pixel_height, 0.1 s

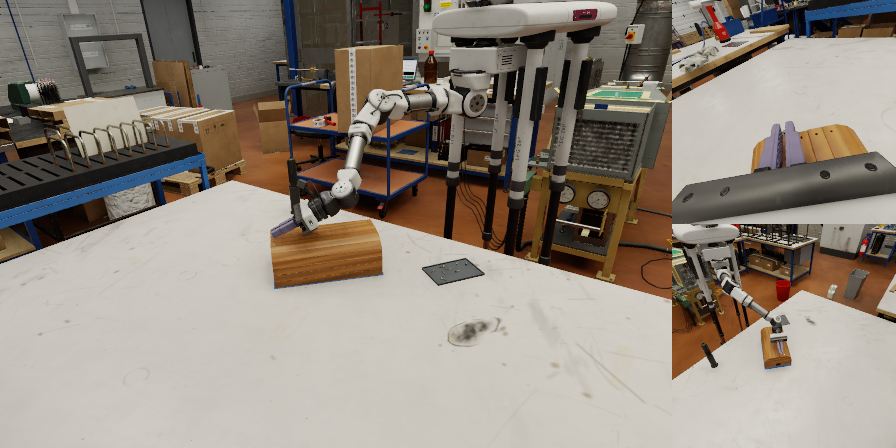R -198 519 1072, -90 41 -14, -16 -1 99, 6. Base. Camera 661, -2 42 90, 100 5 0

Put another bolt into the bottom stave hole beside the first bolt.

R274232139500500500494
